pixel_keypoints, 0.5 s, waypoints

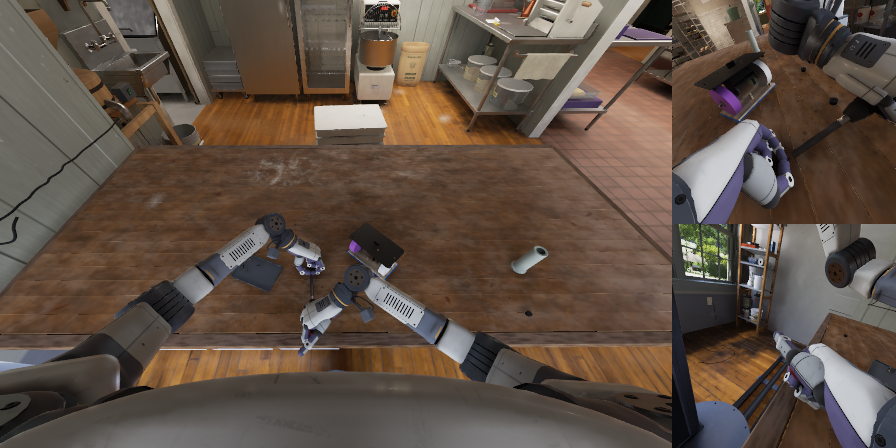R -62 325 614, -16 92 36, -94 -2 -35, 0, tips 68 94 80, 21 42 76, 5 34 62, -11 31 60, -28 42 71. L -84 171 760, 3 85 52, -100 7 -6, 0, tips 18 -41 105, 19 -53 107, 6 -45 63, -10 -43 56, -22 -42 51. Base. Head 0 52. Camera 699, 0 -61 -79

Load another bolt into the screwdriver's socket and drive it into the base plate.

R482625506480674507473676507t497502500i500500498m500501497r499501498l500501499 L471532502472574502477573502t502486492i503514489m500500500r500500501l500500500 B500500500 E500500
